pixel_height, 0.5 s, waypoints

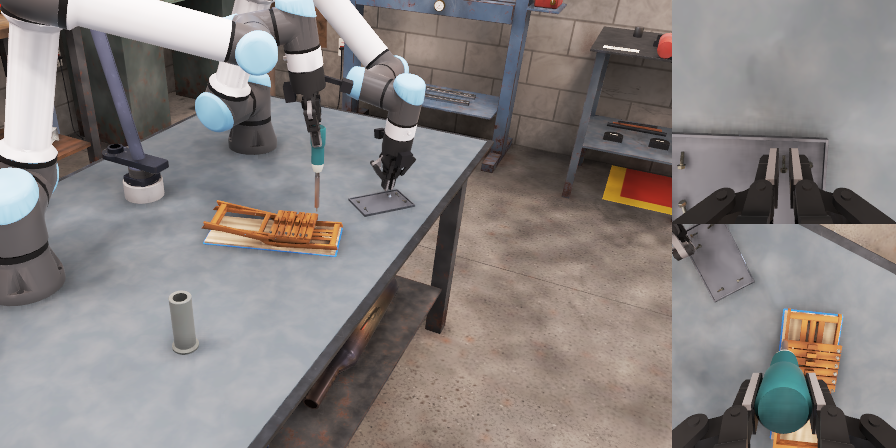R -28 524 1293, 17 99 1, -2 2 -100, 34. L 163 727 1471, -9 98 18, 89 0 45, 8. Camera 772, 2 51 86, 100 -3 0

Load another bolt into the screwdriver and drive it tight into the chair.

R315131249500500500466 L388185031500500500501
